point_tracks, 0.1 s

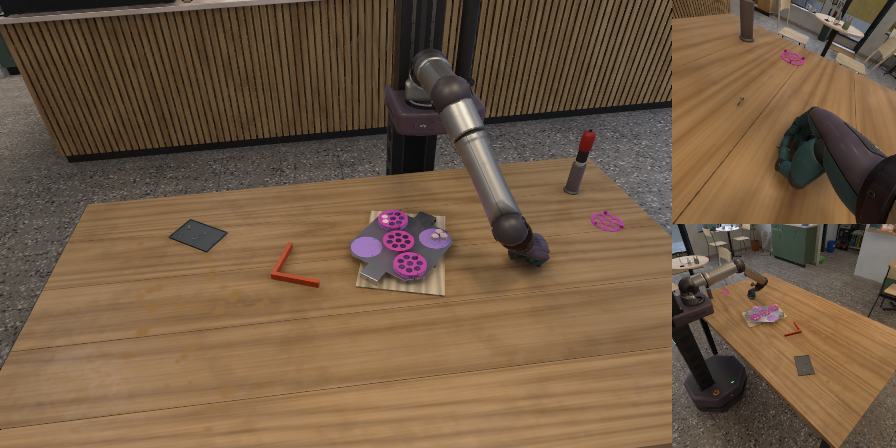R 500 89 1264, -3 53 85, 98 -17 14, 0, tips 18 38 106, 19 51 108, 7 44 70, -10 41 62, -21 40 57. Base. Camera 877, -4 -78 -62
0: (536.7, 233.4, 1.163)
1: (515.7, 256.5, 1.263)
2: (522.5, 255.2, 1.266)
3: (0.018, 0.038, 0.106)
4: (0.019, 0.051, 0.108)
5: (0.007, 0.044, 0.070)
6: (-0.010, 0.041, 0.062)
7: (-0.021, 0.040, 0.057)
base: (0.000, 0.000, 0.000)

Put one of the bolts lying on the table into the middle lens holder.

0: (536.7, 233.1, 1.162)
1: (515.7, 256.3, 1.262)
2: (522.5, 255.0, 1.265)
3: (0.018, 0.040, 0.105)
4: (0.019, 0.050, 0.108)
5: (0.007, 0.043, 0.069)
7: (-0.021, 0.040, 0.056)
